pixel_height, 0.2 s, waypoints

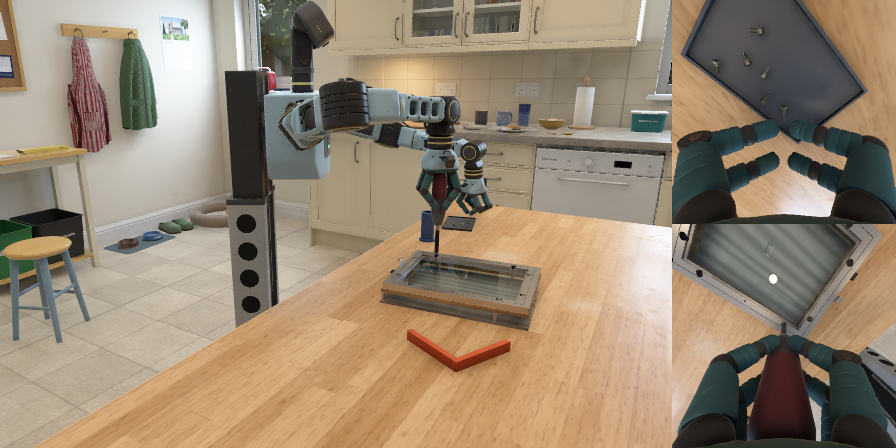R 245 305 1211, 1 100 -3, -99 0 -11, 7, tips 19 -11 129, 19 12 129, -19 10 128, -19 -11 129. L 458 464 1665, 7 100 3, -40 0 92, 7, tips 19 12 109, 19 -12 109, -19 -12 109, -19 11 109. Base. Camera 485, 0 28 96, 100 1 0

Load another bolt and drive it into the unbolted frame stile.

R437204175500500500493t498511495i503481490m503485493r503520490 L473215021500500500499t500500500i500500500m500500500r500500500 B500500500
